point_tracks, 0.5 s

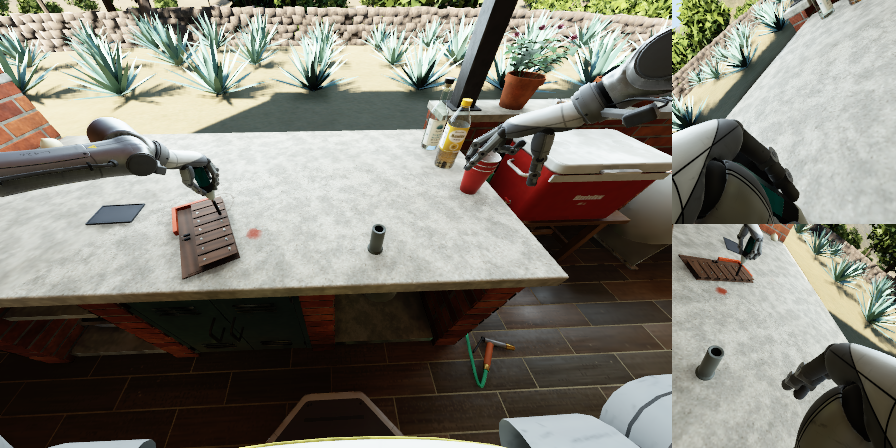R 357 -113 488, 0 70 72, -79 -44 42, 104, tips 9 -10 133, 26 112 135, 7 112 136, -11 43 71. L -389 -109 681, 0 64 77, -50 66 -56, 22, tips 16 -32 133, 25 -65 135, 6 -75 136, -12 -65 131. Base. Camera 554, 0 -69 -72
0: (533.7, 113.5, 0.402)
1: (531.7, 181.4, 0.462)
2: (468.9, 162.1, 0.514)
3: (0.009, -0.010, 0.133)
4: (0.026, 0.112, 0.135)
5: (0.007, 0.112, 0.136)
6: (-0.011, 0.043, 0.071)
10: (187.3, 152.5, 0.588)
11: (201.4, 191.3, 0.669)
12: (212.6, 183.4, 0.692)
13: (0.016, -0.032, 0.133)
14: (0.025, -0.065, 0.135)
15: (0.006, -0.075, 0.136)
16: (-0.012, -0.065, 0.131)
base: (0.000, 0.000, 0.000)

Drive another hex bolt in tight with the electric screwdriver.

0: (533.4, 113.5, 0.402)
1: (531.4, 181.3, 0.462)
2: (468.9, 162.1, 0.515)
3: (0.009, -0.010, 0.134)
6: (-0.011, 0.043, 0.070)
10: (188.3, 154.0, 0.592)
11: (204.2, 191.1, 0.677)
12: (211.3, 186.1, 0.691)
13: (0.013, -0.057, 0.124)
14: (0.023, -0.059, 0.133)
15: (0.006, -0.058, 0.129)
16: (-0.011, -0.060, 0.129)
